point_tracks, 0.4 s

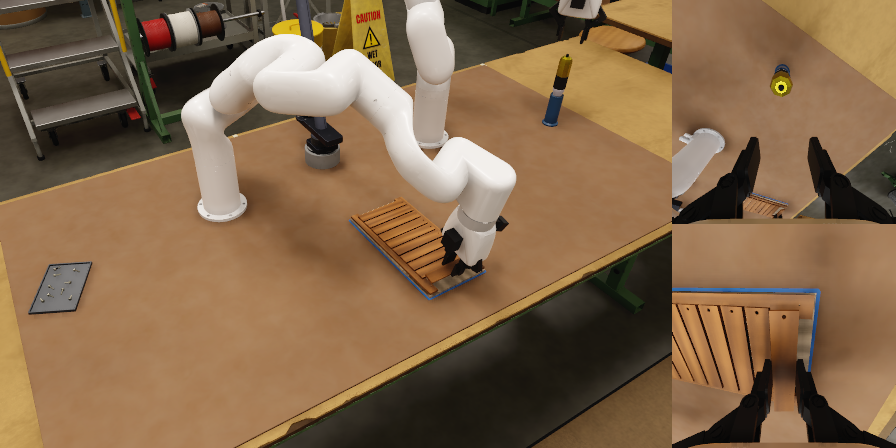R 257 81 1232, -11 63 77, 51 70 -50, 24. L 649 -525 1567, 1 77 63, 87 30 -38, 52. Camera 900, -1 -77 -64
0: (470.6, 225.7, 1.140)
1: (447.9, 253.2, 1.243)
2: (460.4, 268.2, 1.221)
10: (583.1, -13.7, 1.491)
11: (585.3, 33.9, 1.553)
12: (558.2, 29.5, 1.581)

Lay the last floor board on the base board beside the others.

0: (470.3, 226.7, 1.142)
1: (448.5, 255.0, 1.243)
2: (459.4, 268.0, 1.224)
10: (583.1, -12.5, 1.498)
11: (585.2, 35.1, 1.559)
12: (558.4, 30.2, 1.589)
